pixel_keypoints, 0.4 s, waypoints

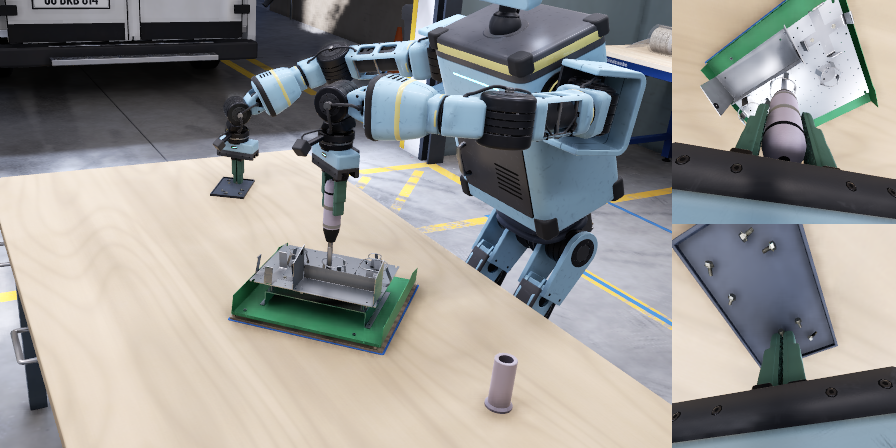R -286 -132 2245, -4 89 45, -95 -17 25, 2. L -6 -37 1505, -5 92 40, -46 -37 81, 36. Base. Camera 1546, 6 -92 -39

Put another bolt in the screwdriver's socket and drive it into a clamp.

R401375500404433501400432500 L499384501494468491498474511
